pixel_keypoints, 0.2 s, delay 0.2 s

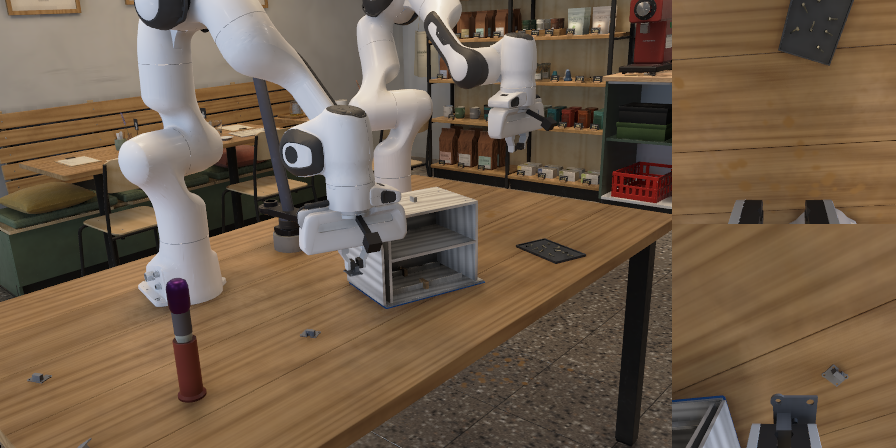R 36 71 1197, 7 95 29, -94 15 -30, 7. L 478 -206 1702, 6 95 30, -76 24 -60, 24. Camera 1343, -6 -95 -30

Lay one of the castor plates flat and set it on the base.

R518405550527494549517497550 L679314500673385500683381500
